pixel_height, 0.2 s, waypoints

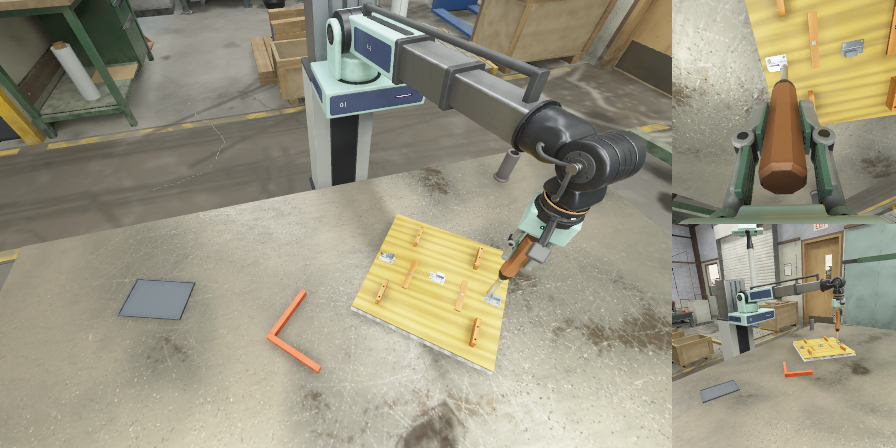R 345 488 318, 0 100 0, -82 1 58, 27. Base. Camera 670, -1 77 64, 100 1 0

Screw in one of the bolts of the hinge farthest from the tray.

R517258176499500500482
